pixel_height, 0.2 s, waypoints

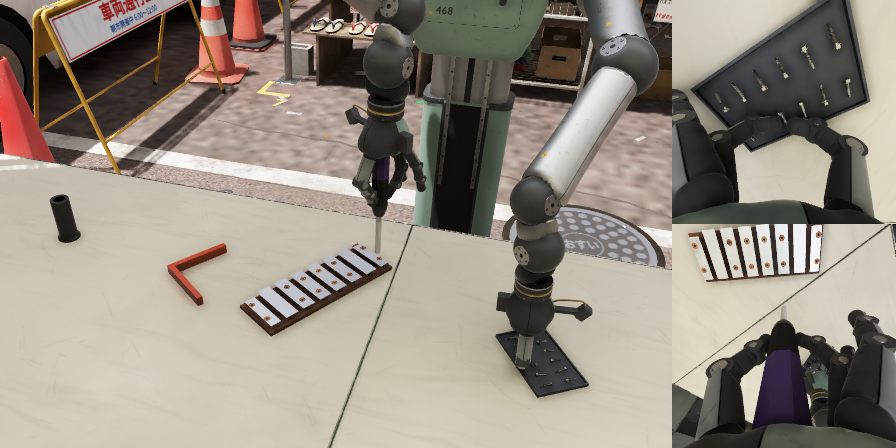R 82 560 935, 0 100 0, 75 0 66, 22, tips 0 -21 144, 23 77 145, 0 19 145, -23 78 145. L 333 805 788, 6 100 -2, -31 0 -95, 5, tips 0 13 129, 23 -102 130, 0 -10 130, -23 -100 131. Base. Camera 808, 0 56 83, 100 -1 0

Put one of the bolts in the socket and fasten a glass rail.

R380192248500500500485t500524488i500500500m500465482r500500500 L522356001500500500495t500496500i500499499m500505500r500498498 B500500500
